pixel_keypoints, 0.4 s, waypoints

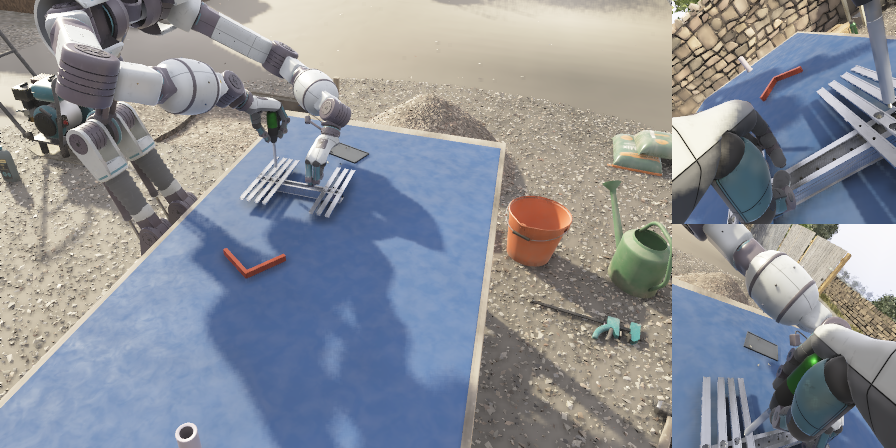R -208 -297 1696, 16 74 66, 78 -50 37, 20, tips 21 36 153, 34 77 155, 9 76 154. L -70 -133 1741, -6 88 48, 30 -44 85, 0, tips 24 -44 133, 27 -72 135, 9 -54 93. Base. Camera 968, 2 -81 -59

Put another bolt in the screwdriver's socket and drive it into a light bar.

R427321504434372505440367502t504528491i496483494m500490496 L480391500t500499500i501500500m500500500 B500500500
